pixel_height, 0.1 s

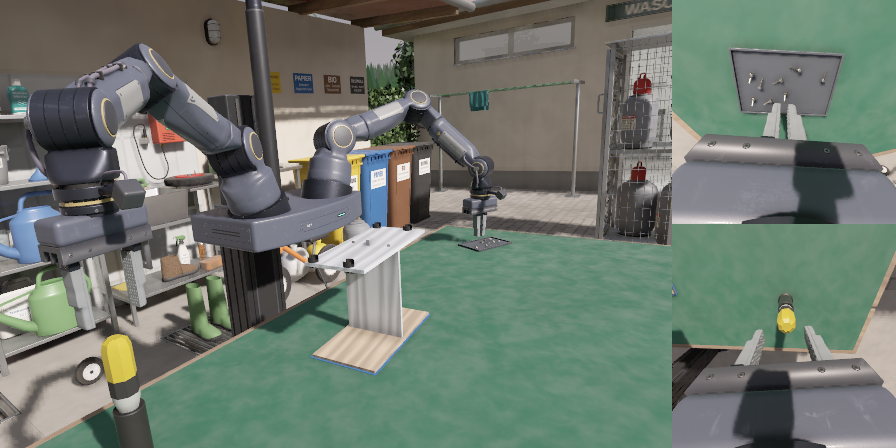R -289 199 498, 0 100 1, -51 0 -86, 58. L 460 398 1440, -2 100 4, -91 0 -41, 9. Base. Camera 436, -2 23 97, 100 7 0

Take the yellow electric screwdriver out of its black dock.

R110317223499500500500 L478231038500500500501
